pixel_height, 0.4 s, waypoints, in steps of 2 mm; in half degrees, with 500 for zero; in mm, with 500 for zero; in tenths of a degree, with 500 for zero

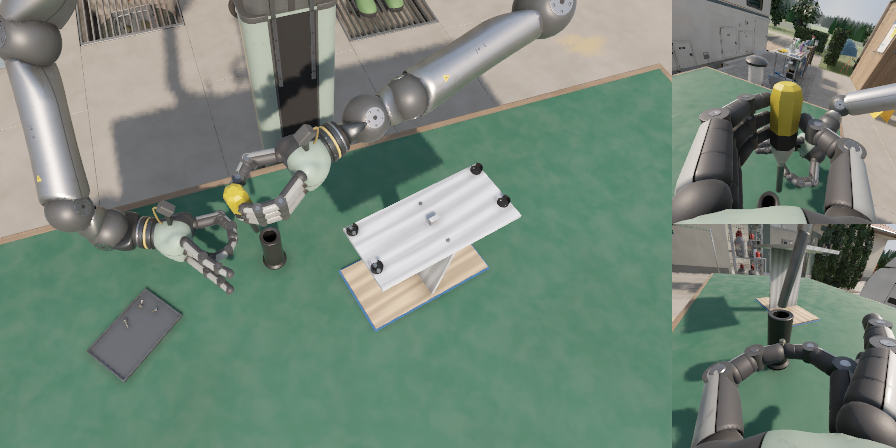R -168 786 404, 100 8 -4, -3 -17 -99, 0, tips 0 -8 128, 23 88 140, 0 5 130, -23 93 138. L -128 608 382, -80 13 -58, -60 -13 79, 27, tips 0 24 144, 23 -21 146, 0 -21 147, -23 -20 147. Base. Camera 1634, 2 87 49, 100 -2 0

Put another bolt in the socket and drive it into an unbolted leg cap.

R249235426518511487500t500502498i500500500m500498499r500501499 L243199513498500500485t500476490i500514496m500513496r500515495 B500500500
